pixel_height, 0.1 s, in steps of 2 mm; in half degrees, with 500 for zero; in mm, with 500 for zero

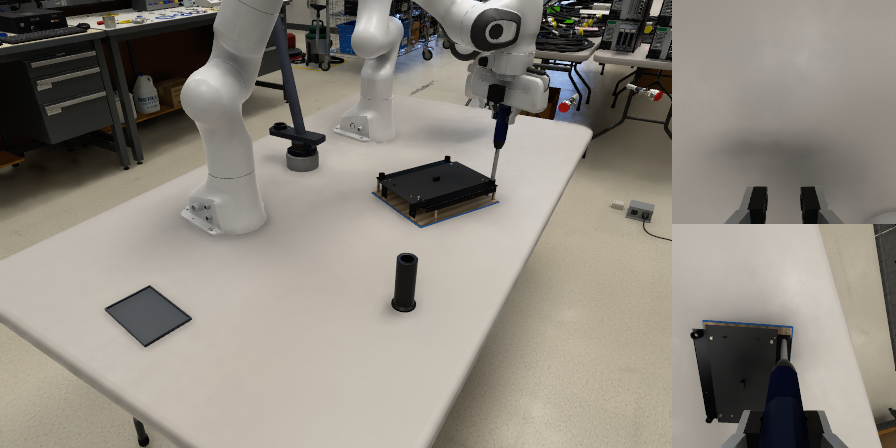R 407 382 1152, 0 100 0, 55 0 -83, 29. L 500 484 1596, 1 100 0, -79 1 -61, 24. Camera 1375, 0 51 86, 100 1 0

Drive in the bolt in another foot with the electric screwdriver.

R502117495500500500471 L486102446
